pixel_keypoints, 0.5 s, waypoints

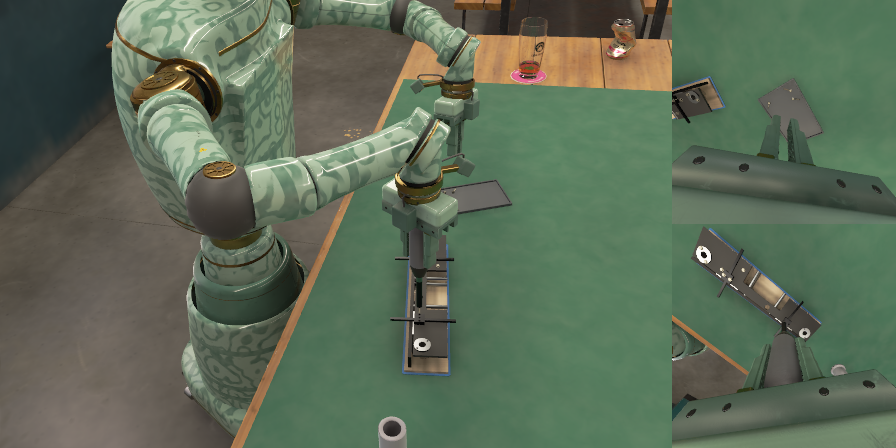R 133 47 1008, 8 78 62, 69 40 -60, 33. L 254 -160 1354, 5 87 49, 59 -42 69, 12. Base. Camera 856, -9 -78 -62

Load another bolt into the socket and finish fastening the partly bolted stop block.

R581450500577537490586545509 L620325511615397517620405518 B500500500
